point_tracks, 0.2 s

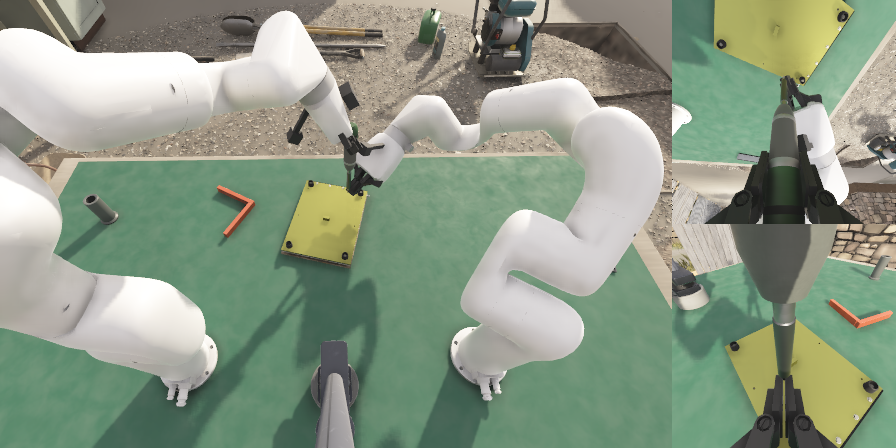R 52 -102 876, -65 74 13, -65 -64 41, 2. L 31 -186 715, 45 40 80, -20 -82 53, 30. Camera 795, 0 -55 -84
0: (384.5, 150.5, 0.860)
1: (357.1, 187.5, 0.872)
2: (351.6, 182.7, 0.881)
10: (323.1, 99.4, 0.619)
11: (346.7, 130.4, 0.728)
12: (351.8, 146.0, 0.702)

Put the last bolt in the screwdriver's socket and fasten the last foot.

0: (384.8, 149.2, 0.859)
1: (357.1, 186.1, 0.870)
2: (352.1, 181.7, 0.878)
10: (323.0, 99.0, 0.618)
11: (348.1, 134.6, 0.719)
12: (350.2, 140.9, 0.709)
